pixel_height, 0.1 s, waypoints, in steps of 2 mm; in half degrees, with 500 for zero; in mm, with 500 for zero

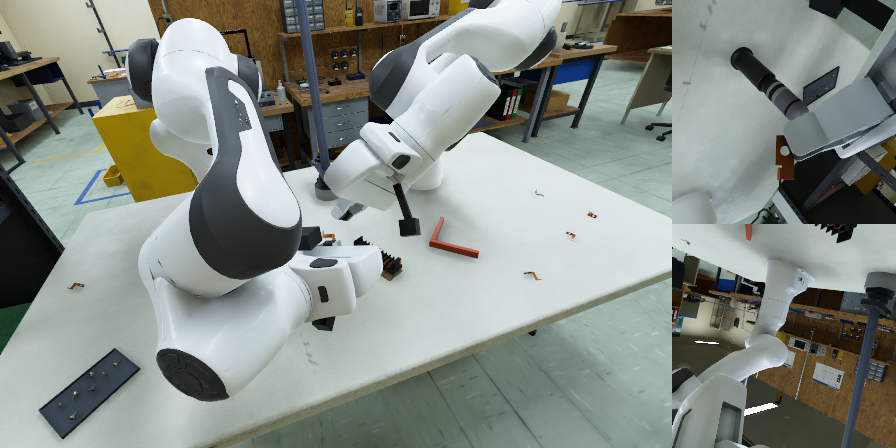R -32 326 386, 39 26 88, -91 24 34, 1. L -8 287 426, -72 68 -14, -44 -61 -66, 12. Camera 1360, -4 59 81, 100 7 0

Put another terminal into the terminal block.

R330247517500499493499 L341213535500500500500
